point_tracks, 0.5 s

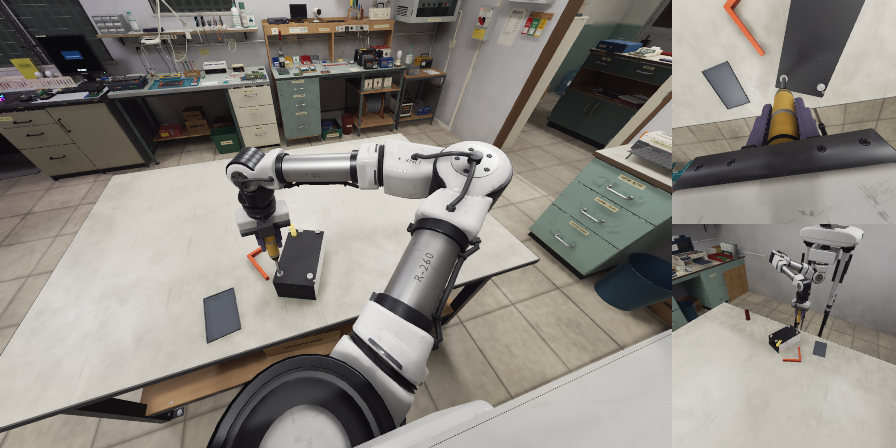R -167 52 591, -2 69 72, 94 -23 25, 30. Base. Head -17 47. Camera 712, 0 -69 -73
0: (260.5, 209.1, 0.505)
1: (260.6, 245.7, 0.585)
2: (280.1, 240.8, 0.598)
base: (0.000, 0.000, 0.000)
head: (-0.298, 0.813)

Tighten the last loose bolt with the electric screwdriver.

0: (297.2, 215.7, 0.508)
1: (283.8, 246.3, 0.588)
2: (291.6, 245.5, 0.598)
head: (-0.296, 0.813)
